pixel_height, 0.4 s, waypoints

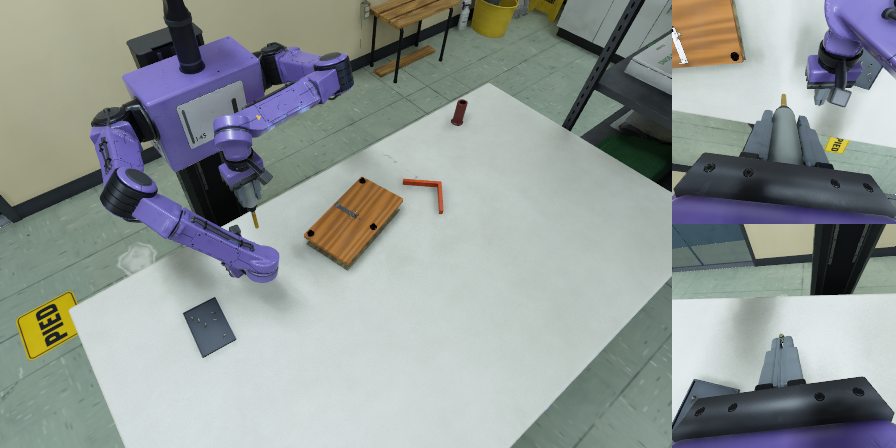R -303 1008 656, -61 61 51, 64 0 77, 3. L -218 815 710, 1 100 0, -79 1 -61, 32. Base. Camera 1088, 0 79 61, 100 0 0

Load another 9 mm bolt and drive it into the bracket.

R233246093527585515503 L236197282500501501468 B500500500
